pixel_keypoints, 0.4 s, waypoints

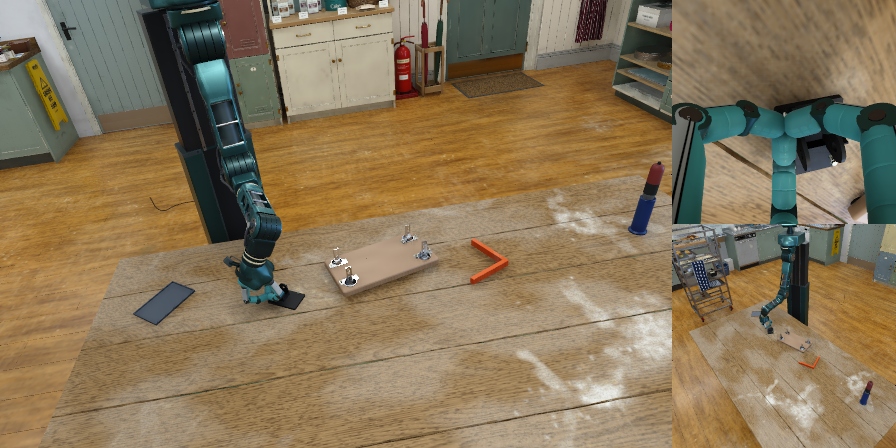R -185 203 1254, 20 69 70, 84 -49 24, 0, tips 0 -8 136, 8 4 136, -8 4 136. Base. Camera 870, -11 -82 -56

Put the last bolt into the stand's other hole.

R418569501431611501435607500t500502499i498499499m502499499 B500500500
